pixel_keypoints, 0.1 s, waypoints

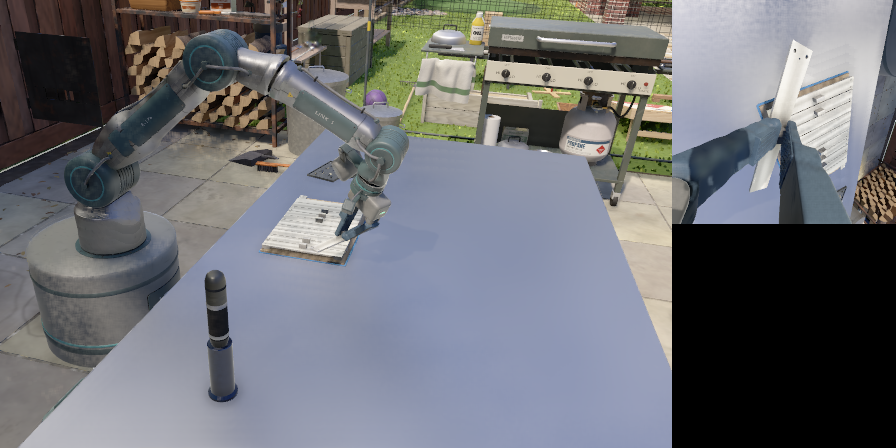R 17 17 1258, -33 66 68, -61 -70 37, 6. Base. Camera 668, 4 -89 -45

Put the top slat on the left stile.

R518430563506485566503476566 B500499500
